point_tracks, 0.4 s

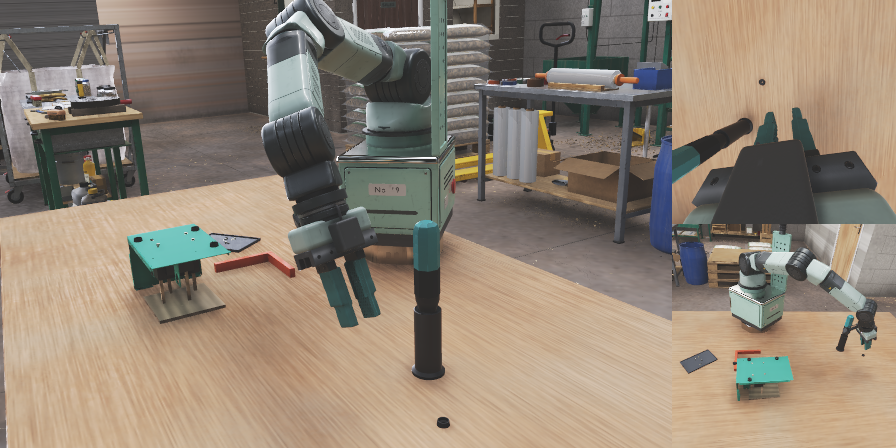R 28 110 789, 33 94 0, -81 28 -51, 24. Camera 479, -5 -96 -29
0: (325.4, 220.0, 0.789)
1: (371.2, 305.1, 0.800)
2: (342.9, 317.7, 0.777)

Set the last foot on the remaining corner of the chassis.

0: (384.1, 269.0, 0.783)
1: (433.1, 351.5, 0.796)
2: (412.8, 366.6, 0.765)
